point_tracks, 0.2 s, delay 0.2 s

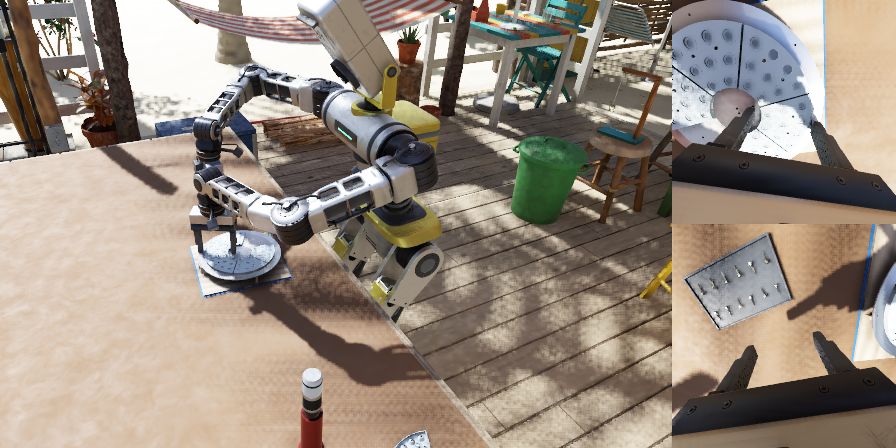R -371 -92 1535, -5 83 56, 46 51 -72, 78. L -320 66 1374, -3 83 56, -100 -4 0, 78. Base. Camera 873, 4 -83 -55
0: (208.5, 156.7, 1.469)
1: (207.6, 185.1, 1.571)
2: (216.8, 200.4, 1.500)
10: (211.6, 210.0, 1.307)
11: (198.0, 246.9, 1.373)
12: (234.3, 248.3, 1.374)
base: (0.000, 0.000, 0.000)

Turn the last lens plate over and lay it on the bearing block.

10: (213.7, 208.2, 1.293)
11: (199.8, 245.7, 1.359)
12: (236.5, 246.8, 1.361)
